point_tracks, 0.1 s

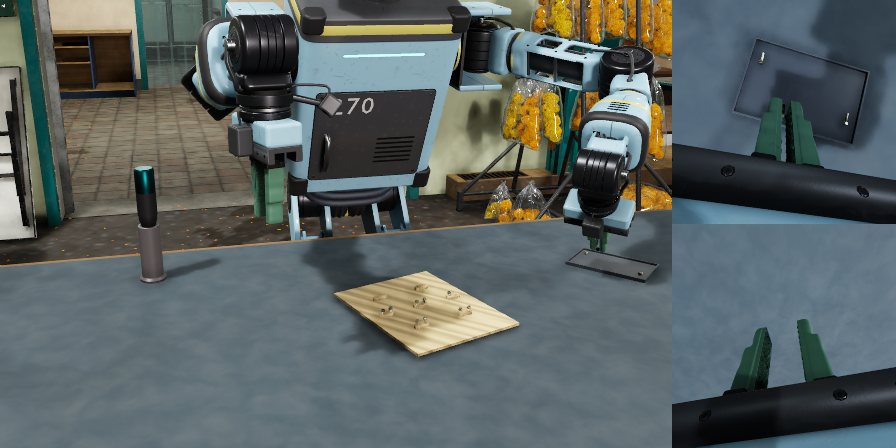R -87 -18 901, 0 95 31, 50 27 -83, 26. L 494 36 1310, 29 59 75, 84 23 -50, 6. Base. Camera 513, 0 -95 -32
0: (264.4, 116.6, 0.863)
1: (260.1, 204.8, 0.920)
2: (275.0, 214.0, 0.882)
10: (597.7, 202.9, 1.220)
11: (605.2, 243.9, 1.303)
12: (590.9, 240.6, 1.316)
base: (0.000, 0.000, 0.000)

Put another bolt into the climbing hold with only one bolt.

0: (264.4, 116.2, 0.863)
1: (259.9, 204.5, 0.920)
2: (274.9, 213.6, 0.882)
10: (579.7, 193.6, 1.206)
11: (582.9, 245.0, 1.279)
12: (569.3, 241.1, 1.292)
